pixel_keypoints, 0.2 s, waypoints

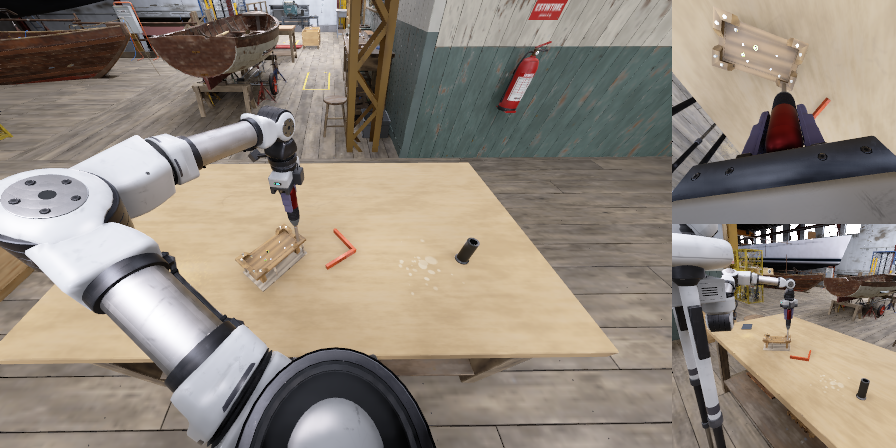R -130 -61 646, 0 70 72, 15 -71 69, 36. Base. Head 0 46. Camera 682, 0 -69 -72

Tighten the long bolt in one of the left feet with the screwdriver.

R447415505454472524455465486 B500500500
